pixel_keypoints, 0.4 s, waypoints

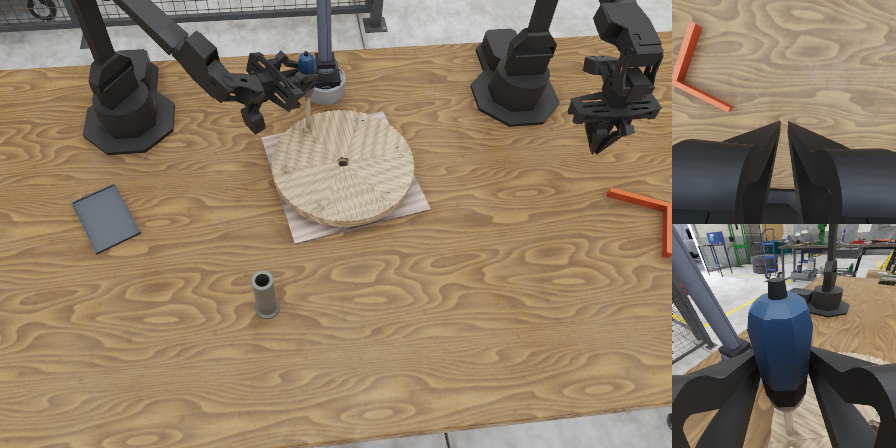R -56 -308 1144, 73 -29 62, 62 65 -43, 31. L 488 -145 1046, -1 62 78, -99 8 -7, 6. Camera 1744, 2 -55 -84

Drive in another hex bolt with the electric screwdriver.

R425285496466266495479282499 L783309500747385500764383501
